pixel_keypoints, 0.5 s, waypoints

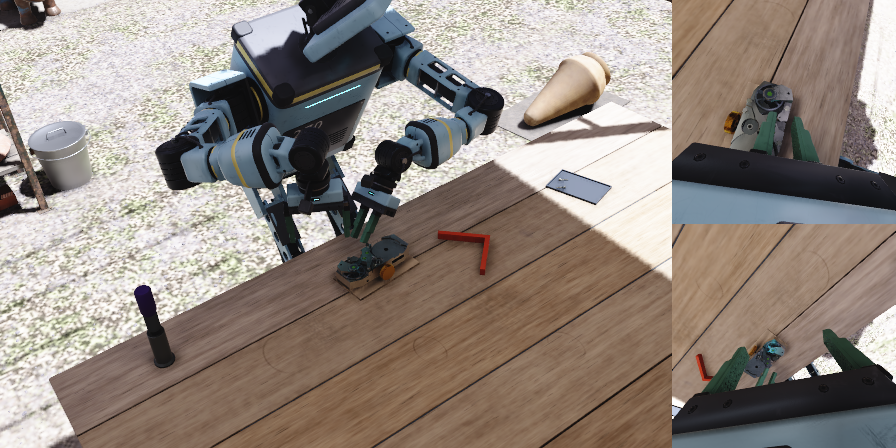R -35 19 1632, 8 78 62, -99 11 -1, 104. L 59 28 1888, -38 92 11, -69 -36 63, 22. Base. Camera 1288, -8 -78 -62

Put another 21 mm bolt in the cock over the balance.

R477444500512508500454517500 L568427516554494522565501519
